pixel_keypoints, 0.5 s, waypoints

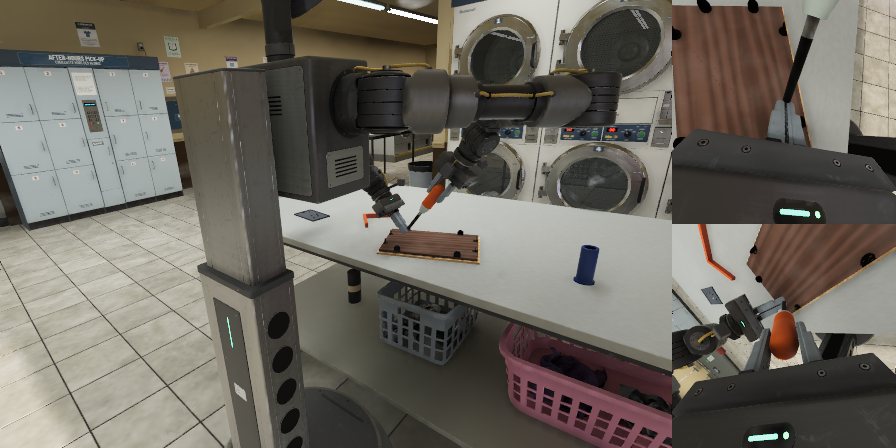R 302 -91 1082, -39 66 64, 52 73 -44, 34. L 229 17 1194, 53 83 -18, -66 27 -70, 2. Base. Camera 492, -5 -94 -32

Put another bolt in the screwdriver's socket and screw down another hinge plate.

R623407498594445496604460500 L547463500566507502568505497 B500500500
